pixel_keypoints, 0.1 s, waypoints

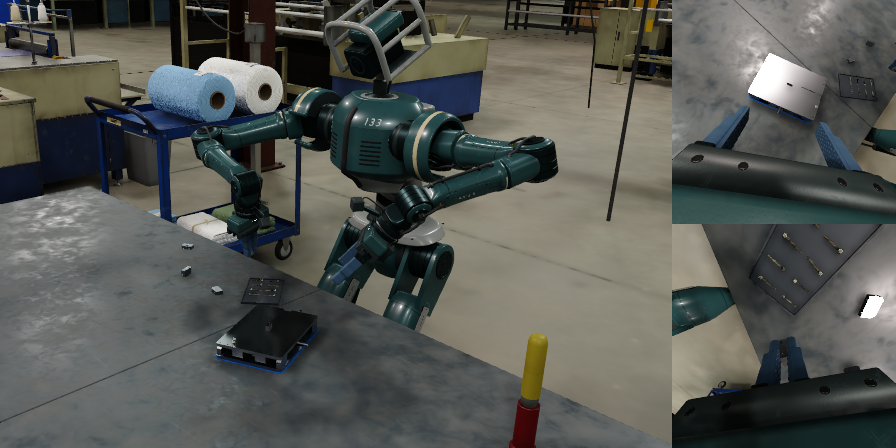R -231 71 1923, -2 83 55, -65 41 -64, 10. L 13 94 1514, -68 64 34, 15 -33 93, 90. Base. Camera 816, 3 -94 -34

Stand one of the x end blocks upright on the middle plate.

R414487479425544473420549476 L545510500508549500502580500 B500500500
